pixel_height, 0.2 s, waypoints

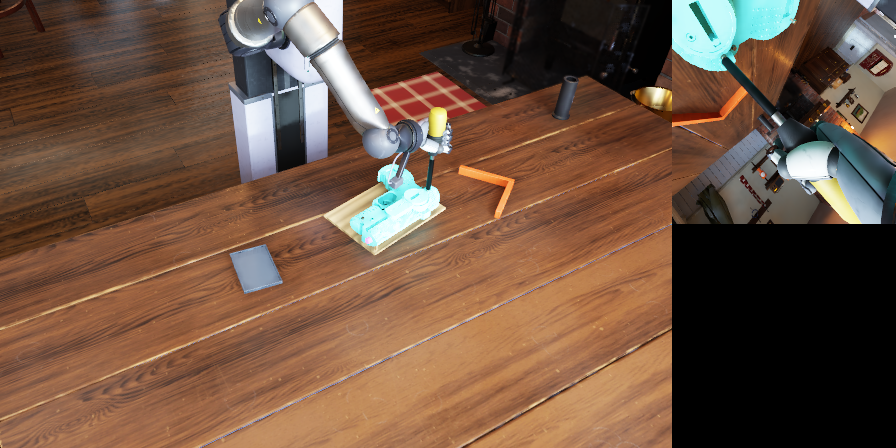R 258 701 1040, 98 21 -2, -2 16 99, 0, tips 31 50 88, 16 28 67, 5 26 66, -7 22 62. Base. Camera 884, 1 67 74, 100 -1 0

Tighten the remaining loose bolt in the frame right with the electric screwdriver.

R455137189500500501500t498511494i500509474m500509476r499513476 B500499500
